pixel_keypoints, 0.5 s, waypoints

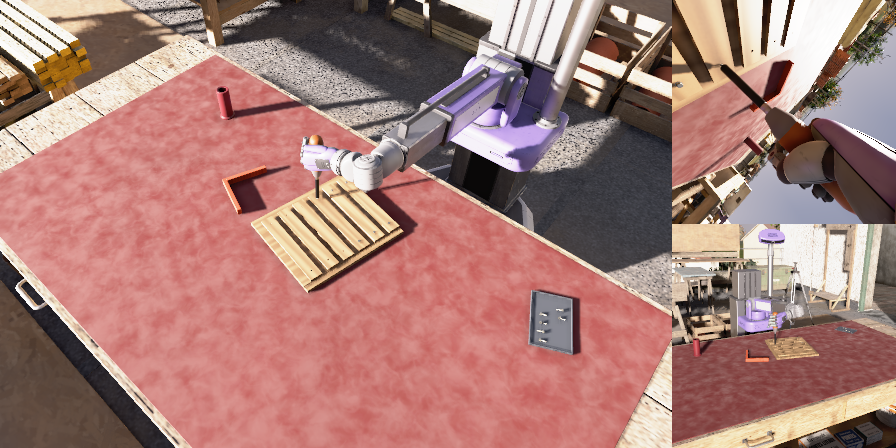R -61 -212 1373, -17 -67 72, -95 30 5, 0, tips 36 65 102, 19 31 74, 5 29 74, -8 26 69, -20 27 69. Base. Camera 1092, 0 -63 -77

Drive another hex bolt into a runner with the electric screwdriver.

R483421501480378501472382501t498505497i501499488m500501498r500503484l503500483 B500501500
